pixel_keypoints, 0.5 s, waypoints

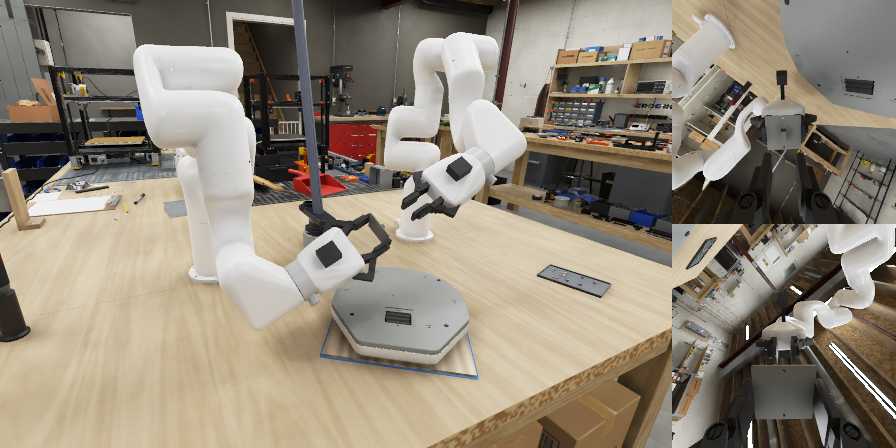R 70 21 710, 83 -52 23, -56 -75 34, 57. L 166 -38 738, -82 53 -22, 57 73 -37, 24. Camera 456, 2 -94 -34

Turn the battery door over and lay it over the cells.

R484564500545534502524495498 L598452479559511475544482477
